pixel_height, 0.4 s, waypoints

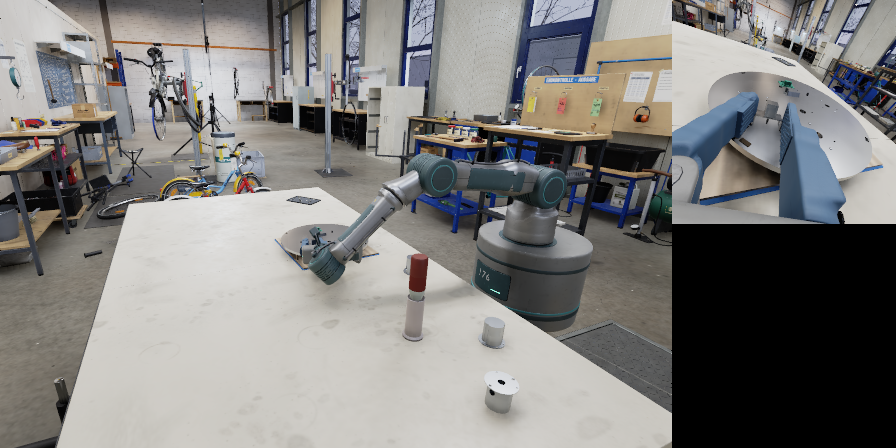R -50 473 1150, -13 14 98, 99 -3 13, 33. Base. Camera 530, 0 33 94, 100 -1 0

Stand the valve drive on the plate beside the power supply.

R318242057500500499515 B500500500
